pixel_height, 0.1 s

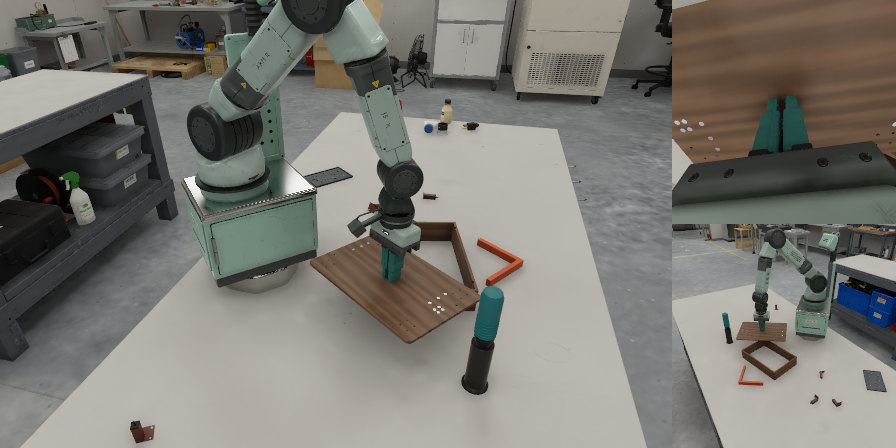R 103 581 754, -2 100 -2, -61 0 80, 7. Camera 697, -1 52 85, 100 2 0

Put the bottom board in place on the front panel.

R401259120500521501493
